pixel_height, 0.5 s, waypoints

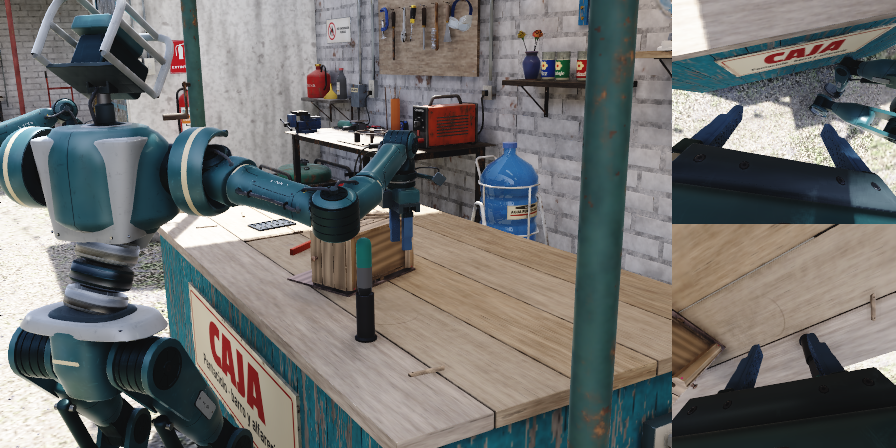R 128 403 1465, 0 100 1, 26 1 -97, 63. L -666 326 1898, 35 94 0, 1 0 -100, 109. Base. Camera 599, -1 24 97, 100 3 0

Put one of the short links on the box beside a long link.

R413266186499489500508 L098180273 B500500500
